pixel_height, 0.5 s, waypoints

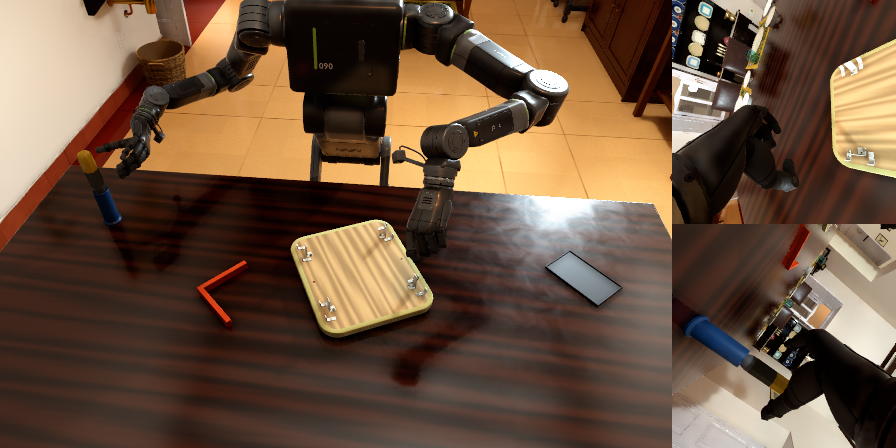R -578 775 1066, -72 11 -69, 70 13 -71, 96, tips 15 -13 123, 21 104 125, 4 106 125, -13 107 122, -28 101 104. L 184 751 714, 27 94 -20, 59 0 81, 28, tips 16 -17 107, 16 -77 108, 6 -43 74, -10 -40 66, -21 -39 60. Base. Camera 943, -1 68 73, 100 1 0

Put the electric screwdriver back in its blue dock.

done
